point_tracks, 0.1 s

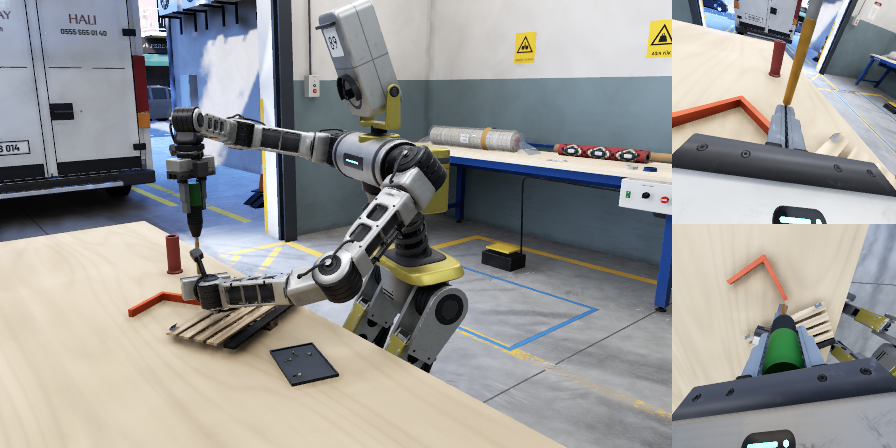R -347 -43 1369, 1 97 24, 59 -20 78, 37. L -341 141 1404, -36 -5 93, 93 -10 36, 1. Base. Camera 1306, -1 -97 -24
0: (189.5, 156.4, 1.340)
1: (183.8, 207.4, 1.347)
2: (202.3, 203.3, 1.391)
10: (206.5, 286.6, 1.293)
11: (203.6, 278.4, 1.408)
12: (195.0, 279.5, 1.400)
base: (0.000, 0.000, 0.000)

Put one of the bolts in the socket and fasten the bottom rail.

0: (189.1, 156.0, 1.340)
1: (189.0, 205.6, 1.362)
2: (196.5, 204.4, 1.375)
10: (206.6, 286.4, 1.293)
11: (203.4, 278.2, 1.408)
12: (195.3, 279.3, 1.401)
